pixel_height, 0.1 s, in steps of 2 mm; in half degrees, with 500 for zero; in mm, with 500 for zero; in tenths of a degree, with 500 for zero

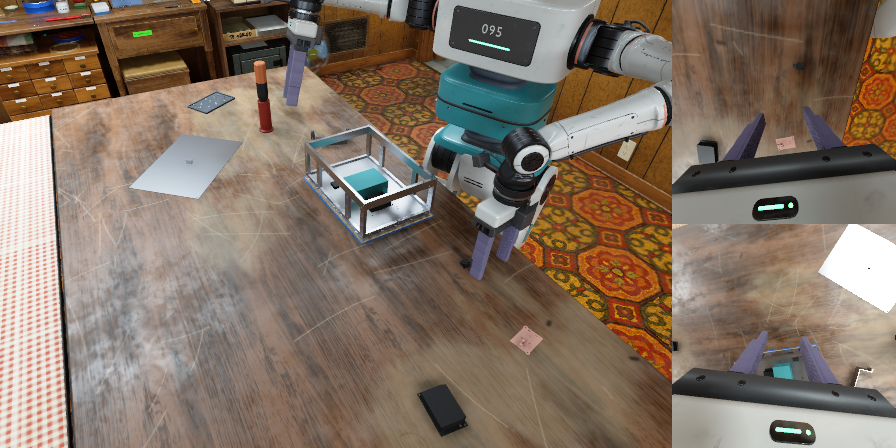R -104 464 995, -20 95 -23, -19 20 96, 61. L 308 655 651, 0 100 0, 79 0 61, 72. Base. Camera 1522, 0 65 76, 100 0 0

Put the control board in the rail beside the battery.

R290096529 L505282426500498500503 B500500500
